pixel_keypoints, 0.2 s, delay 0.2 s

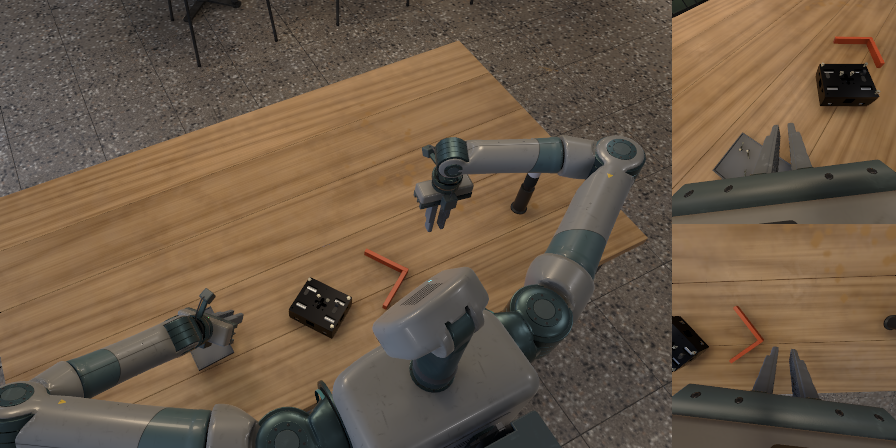R 252 1 1488, 0 57 82, 96 -23 16, 21. L -252 230 1444, 28 0 96, 93 26 -27, 15. Base. Camera 1403, 1 -56 -83

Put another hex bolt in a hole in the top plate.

R604457499590502500605496500 L331696507365663501353656500 B500500500
